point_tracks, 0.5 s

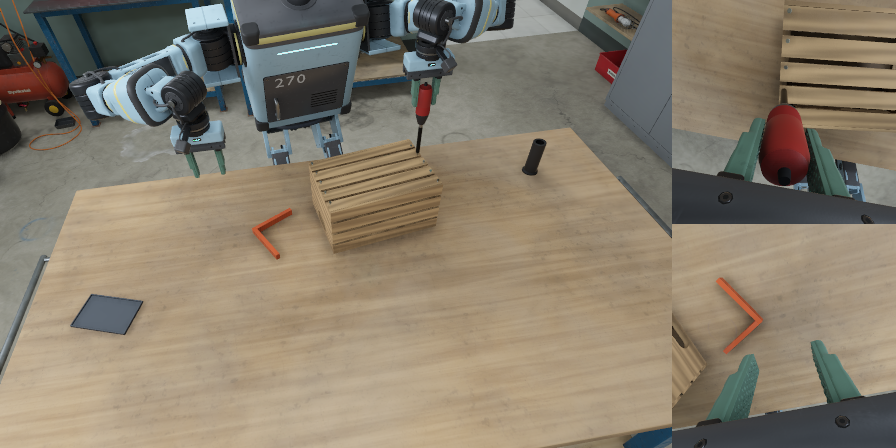R -307 -131 1056, 4 68 73, -99 14 -7, 52. L 224 -316 1108, 4 68 73, -99 13 -7, 37. Base. Camera 931, -4 -68 -73
0: (195.0, 127.6, 0.968)
1: (223.5, 167.3, 1.058)
2: (193.7, 171.0, 1.053)
10: (428.4, 53.4, 1.020)
11: (411.9, 100.3, 1.106)
12: (433.7, 97.8, 1.110)
base: (0.000, 0.000, 0.000)

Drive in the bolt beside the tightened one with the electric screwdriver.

0: (195.0, 127.6, 0.968)
1: (223.5, 167.4, 1.058)
2: (193.7, 171.1, 1.053)
10: (428.1, 55.0, 1.023)
11: (413.7, 101.4, 1.109)
12: (431.6, 99.4, 1.112)
